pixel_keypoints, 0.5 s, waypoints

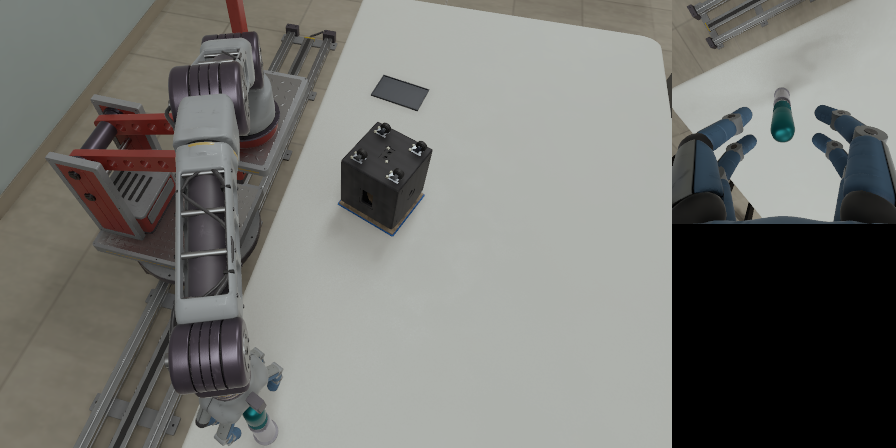R -139 271 746, -2 51 86, 59 -69 42, 69, tips 19 -43 147, 18 42 147, -18 42 147, -18 -42 147. Base. Camera 1001, 0 -54 -84

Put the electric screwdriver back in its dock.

R393729467385797470427718474t500500500i500500500m500500500r500500500 B500500500
